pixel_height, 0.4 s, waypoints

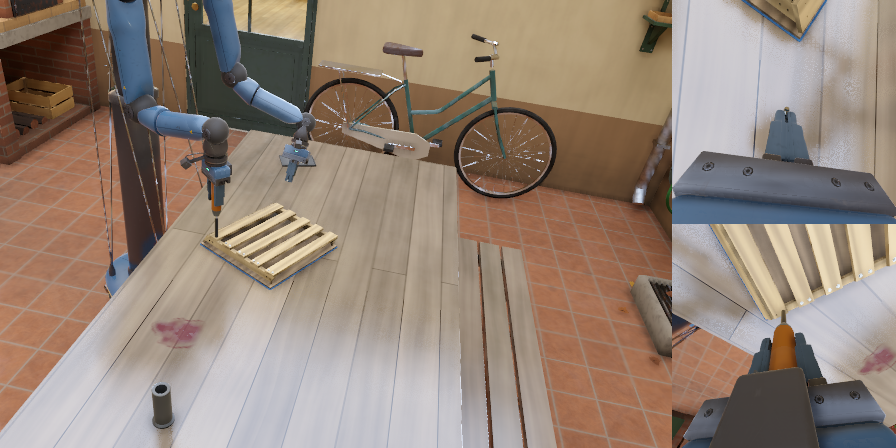R -266 870 1441, 0 100 0, 60 0 -80, 30. L -64 1003 1864, -20 87 -46, -96 -7 28, 2. Base. Camera 1065, 6 54 84, 99 -12 0

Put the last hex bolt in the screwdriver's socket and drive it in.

R215199191500500500471 L284180067488516496499 B500500500
